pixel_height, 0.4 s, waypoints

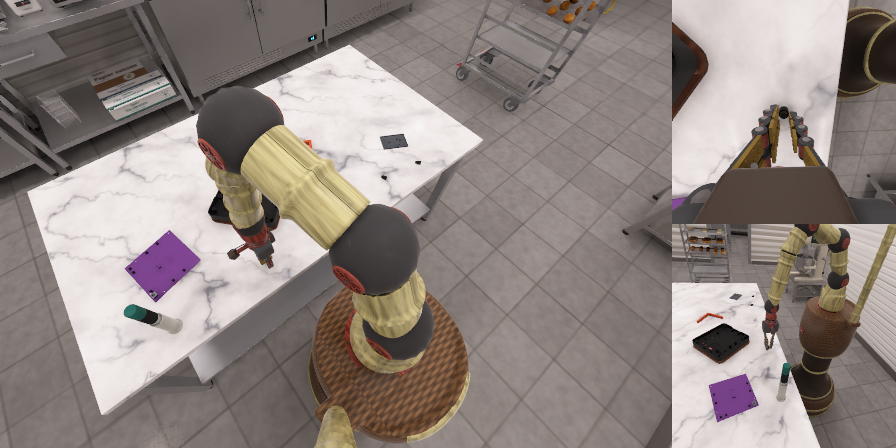R -233 939 369, -2 100 -2, 62 0 -79, 15. Base. Camera 972, 0 88 48, 100 0 0

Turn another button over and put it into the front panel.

R268259038481500524492 B500500500
